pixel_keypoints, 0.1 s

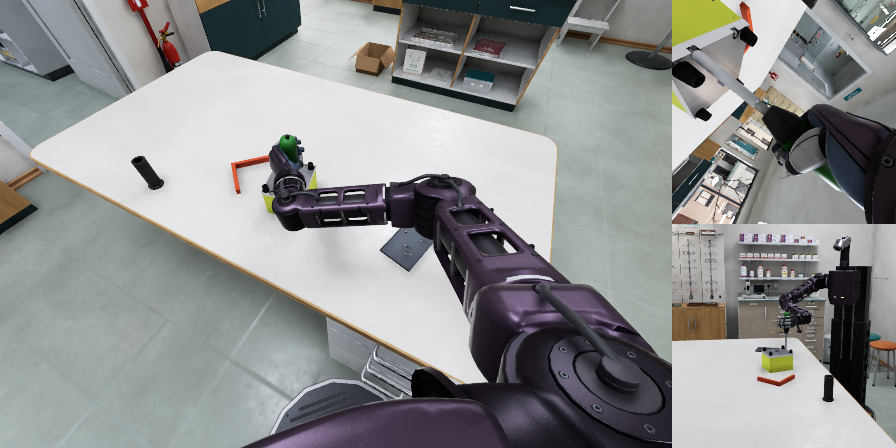R -90 -174 650, 45 -67 59, -89 -39 23, 0, tips 12 37 100, 18 38 103, 5 28 99, -10 38 102, -24 41 90. Base. Head -18 54. Camera 1409, 0 -59 -81

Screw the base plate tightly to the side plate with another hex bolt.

R433424504465388513458385514t506525487i496472479m500498498r500501500l499498500 B500500500
